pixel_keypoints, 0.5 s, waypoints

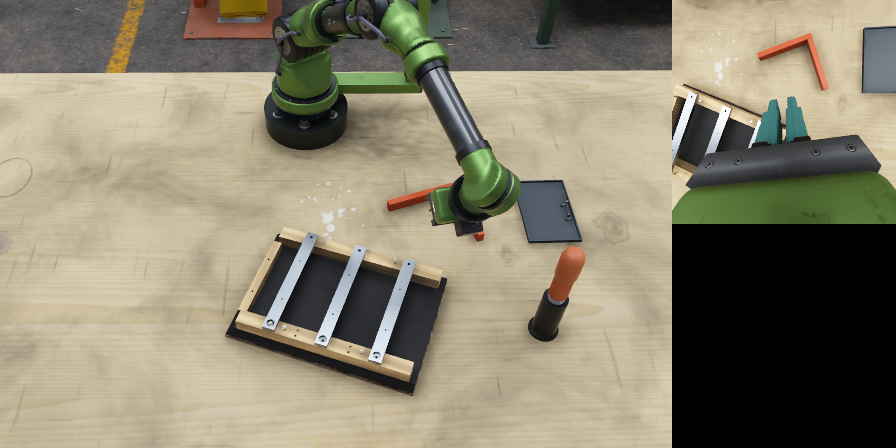R 176 -16 1117, -11 14 98, 98 -15 13, 12. Camera 983, 0 -64 -77

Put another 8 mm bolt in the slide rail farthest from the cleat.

R693419538650481516660464526
